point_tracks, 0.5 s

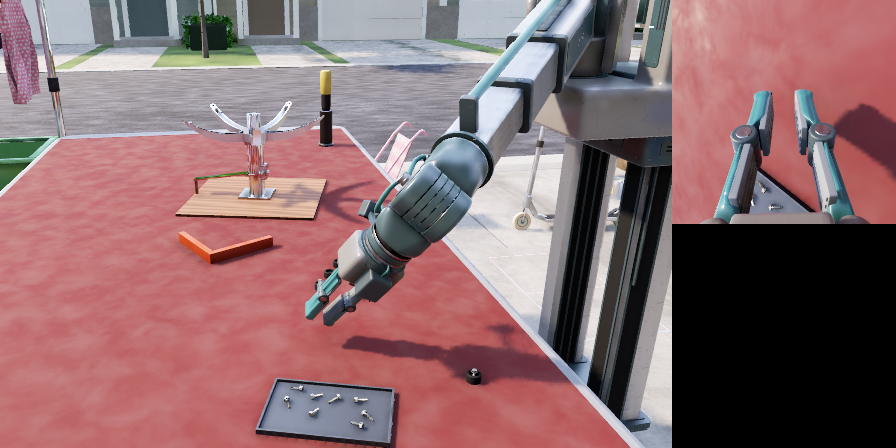R -17 117 818, -56 62 55, 83 37 42, 17. Base. Camera 456, 0 -93 -36
0: (374.6, 257.0, 0.752)
1: (310.9, 304.6, 0.811)
2: (333.7, 313.2, 0.826)
base: (0.000, 0.000, 0.000)

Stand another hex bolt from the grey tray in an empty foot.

0: (337.8, 265.8, 0.681)
1: (306.2, 343.0, 0.740)
2: (333.4, 354.6, 0.730)
